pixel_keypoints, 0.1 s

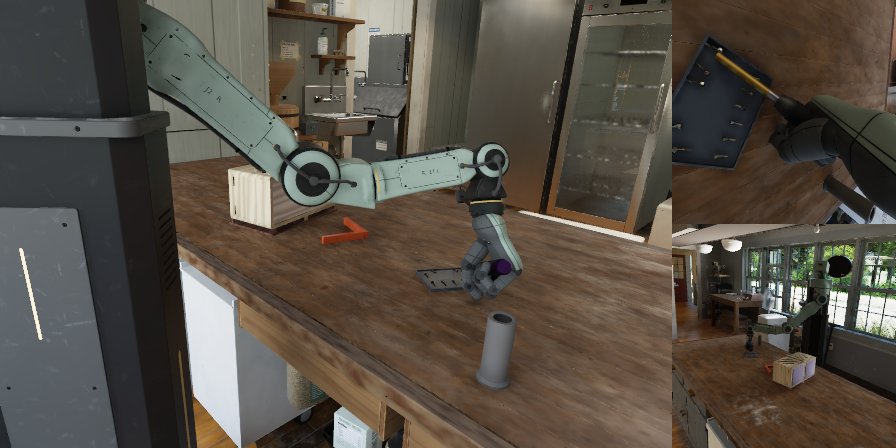R 253 143 864, -57 82 0, 82 57 -6, 0, tips 44 76 123, 27 49 79, 7 48 79, -13 44 72. Base. Camera 425, 2 -95 -32

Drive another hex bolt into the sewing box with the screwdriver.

R664534499625606499633615499t498503498i501508491m500507491r499509493
